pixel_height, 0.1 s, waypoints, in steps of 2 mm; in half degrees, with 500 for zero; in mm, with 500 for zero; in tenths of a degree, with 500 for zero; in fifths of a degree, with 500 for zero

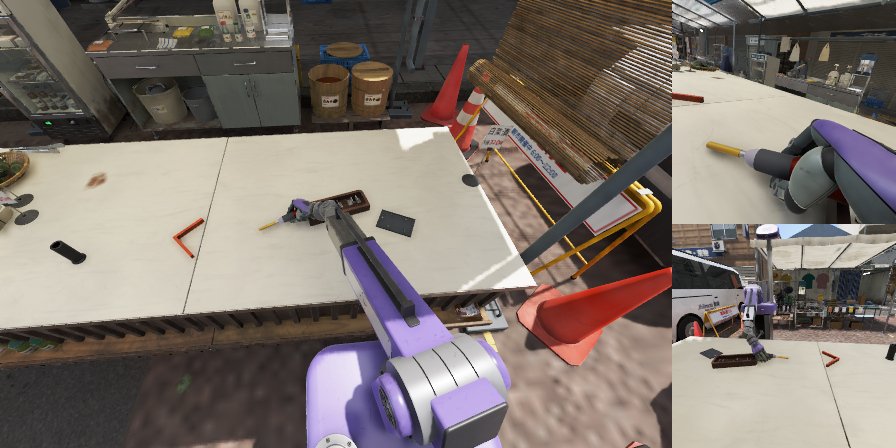R -189 871 667, -54 84 -6, -44 -23 87, 13, tips 15 33 121, 21 64 123, 4 58 121, -12 57 119, -27 59 108. Base. Head -5 54. Camera 1653, 0 81 59, 100 0 0

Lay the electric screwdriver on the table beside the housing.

R290216391500500500501t500500500i500500500m500499500r500502500l500501500 B500499500
